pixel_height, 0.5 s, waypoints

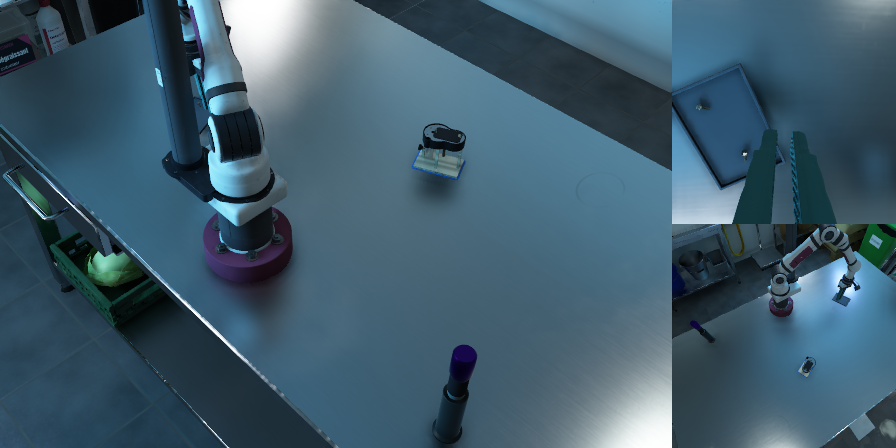R -274 1046 1351, 11 99 -5, 65 -11 -76, 11. Camera 1102, 1 73 69, 100 -1 0

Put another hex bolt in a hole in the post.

R192111028505489513500
